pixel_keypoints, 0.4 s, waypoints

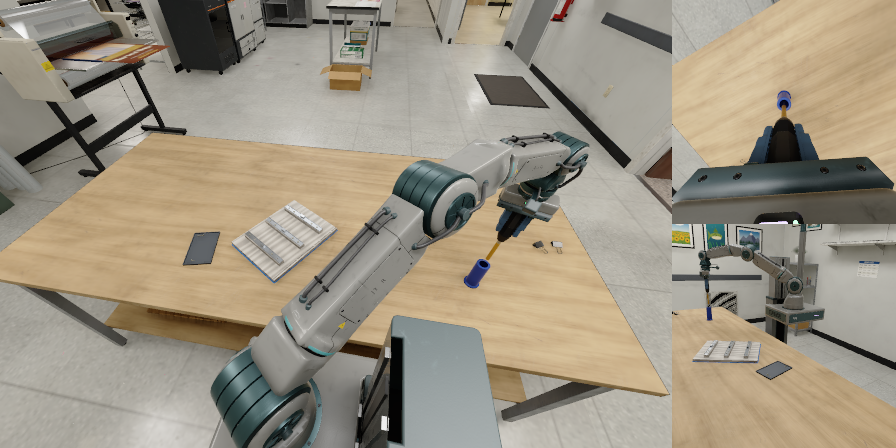R 449 13 704, 0 69 73, -87 -37 34, 29. Base. Head -80 47. Camera 784, 0 -68 -73

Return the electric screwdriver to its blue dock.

R679486578666535572651528566 B500500500
